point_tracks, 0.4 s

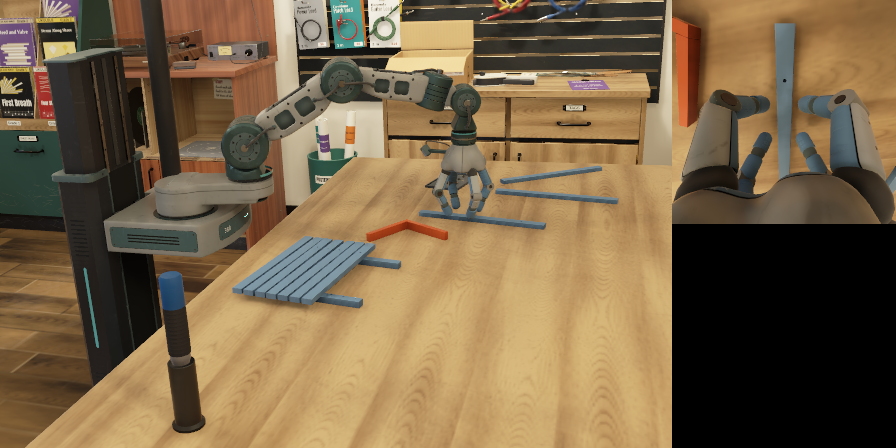R 308 -41 1951, 4 95 32, 95 -14 27, 58, tips 0 -38 158, 39 0 157, 0 39 158, -39 0 158. Base. Camera 1400, -5 -94 -32
0: (462.7, 157.9, 1.912)
1: (447.6, 208.2, 1.940)
2: (476.8, 204.0, 1.961)
3: (0.000, -0.038, 0.158)
4: (0.039, 0.000, 0.157)
5: (0.000, 0.039, 0.158)
6: (-0.039, 0.000, 0.158)
base: (0.000, 0.000, 0.000)

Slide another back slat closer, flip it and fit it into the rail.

0: (462.8, 163.7, 1.917)
1: (447.7, 213.8, 1.945)
2: (477.1, 209.4, 1.966)
3: (0.000, -0.039, 0.158)
6: (-0.039, 0.000, 0.157)
